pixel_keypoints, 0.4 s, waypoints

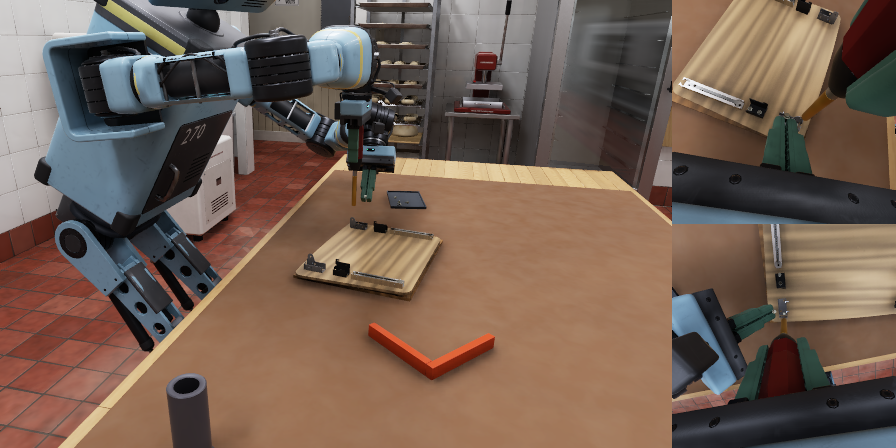R 42 -152 1107, -2 94 35, -23 33 -91, 30. L 71 -65 1160, -14 93 -34, -98 -7 19, 2. Base. Camera 426, 2 -94 -35

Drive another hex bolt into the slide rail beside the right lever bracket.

R520310497519392486517394511 L518380526517445520523445524 B500500500
